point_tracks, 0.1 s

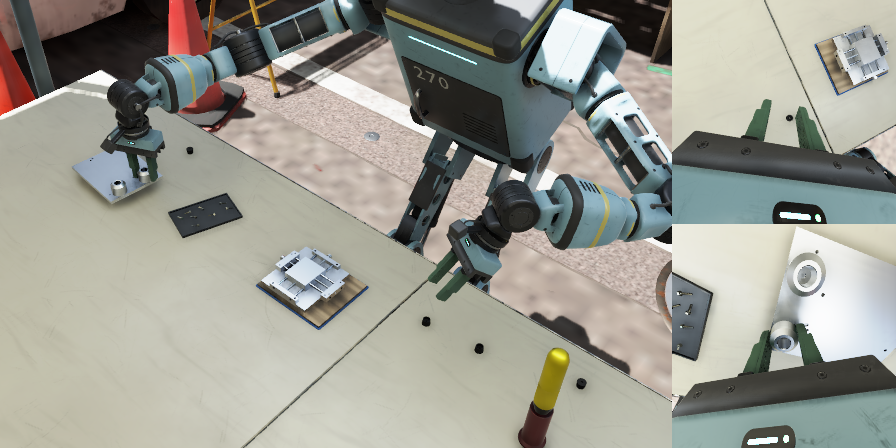R -456 -120 1760, 1 74 67, -95 -20 23, 35. L 192 114 1360, -56 69 45, -23 -65 72, 35. Base. Camera 1136, 0 -74 -67
0: (134.7, 131.2, 1.680)
1: (154.4, 174.9, 1.754)
2: (133.9, 170.7, 1.767)
10: (481.2, 240.2, 1.306)
11: (434.0, 274.1, 1.380)
12: (443.9, 295.5, 1.340)
base: (0.000, 0.000, 0.000)

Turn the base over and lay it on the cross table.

0: (137.4, 122.5, 1.659)
1: (150.7, 165.8, 1.736)
2: (143.1, 164.3, 1.741)
10: (481.5, 240.2, 1.306)
11: (434.3, 274.1, 1.380)
12: (444.2, 295.5, 1.340)
